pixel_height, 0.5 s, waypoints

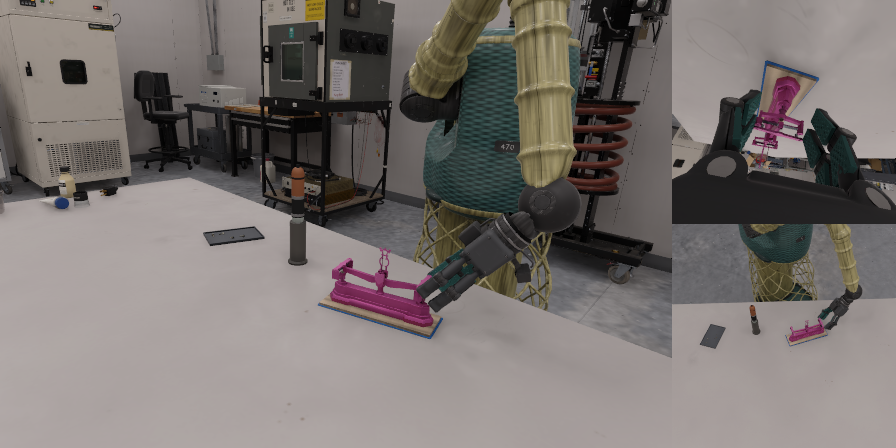R 191 350 701, -61 76 24, -43 -5 -90, 67. Camera 429, 1 32 95, 100 -3 0

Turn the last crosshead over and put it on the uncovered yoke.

R436288078504499497494
